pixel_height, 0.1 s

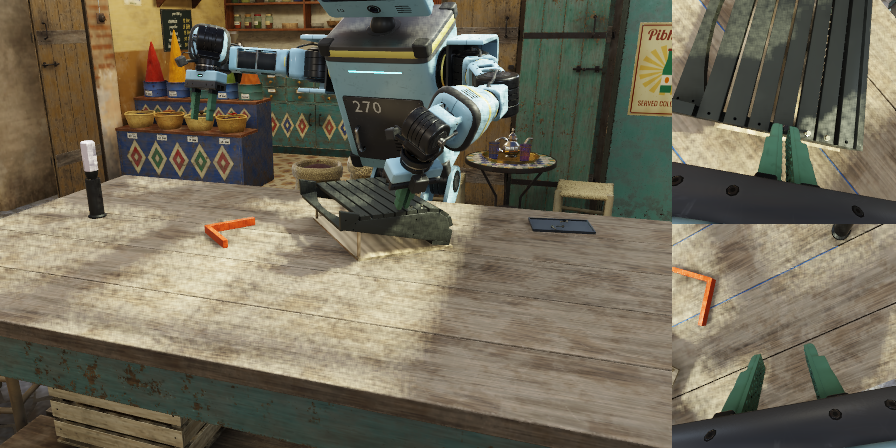R -373 243 1686, -14 97 -22, -86 0 51, 44. L 141 374 1266, -14 84 52, 94 -5 33, 6. Base. Camera 498, 0 32 95, 100 1 0

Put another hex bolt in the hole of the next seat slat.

R201115255 L401202122500500500494 B500500500
